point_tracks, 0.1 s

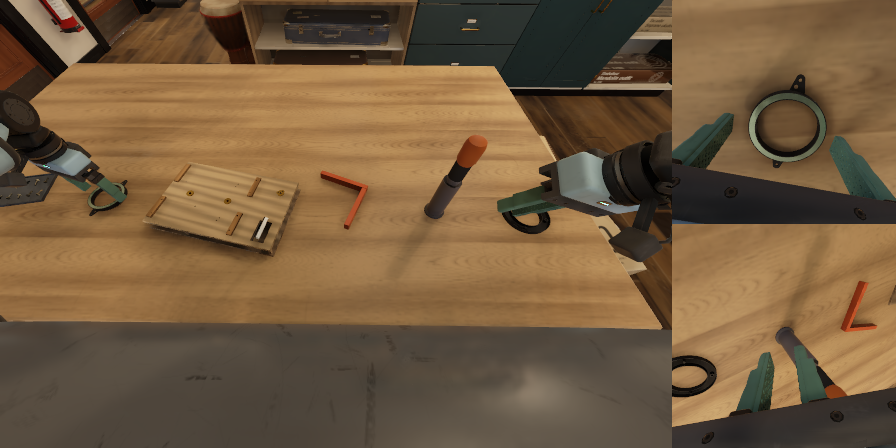R 294 -28 389, -31 19 93, -94 -19 -28, 23. L -585 -83 586, 1 52 86, -95 -26 16, 104. Base. Camera 490, 0 -51 -86
0: (616.1, 179.9, 0.278)
1: (522.2, 208.7, 0.395)
2: (503.0, 203.2, 0.383)
10: (49.6, 152.4, 0.484)
11: (80.6, 183.8, 0.596)
12: (119.9, 195.7, 0.576)
base: (0.000, 0.000, 0.000)

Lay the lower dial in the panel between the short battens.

10: (50.0, 152.6, 0.485)
11: (80.8, 184.0, 0.598)
12: (120.2, 195.8, 0.577)
